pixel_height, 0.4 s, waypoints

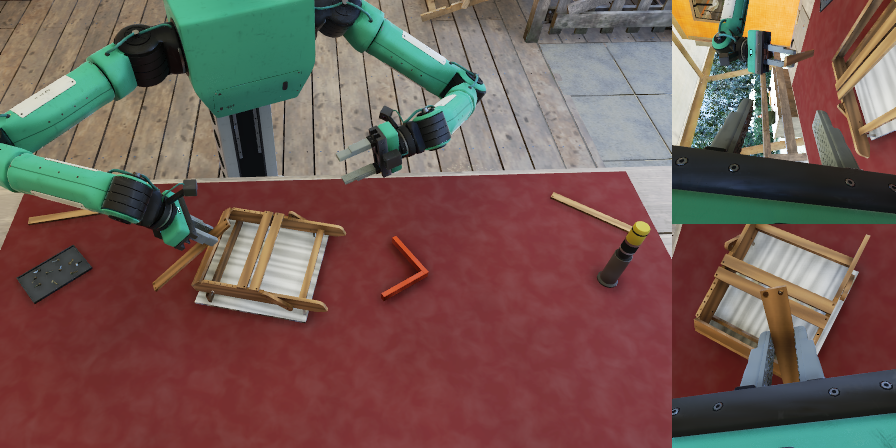R -260 923 730, 52 81 25, 41 1 -91, 21. L 26 851 859, -91 17 -39, 18 98 1, 60. Base. Camera 1136, 1 77 64, 100 -1 0

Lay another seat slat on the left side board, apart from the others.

R244231253544538487496 L347168289499498521500 B500500500
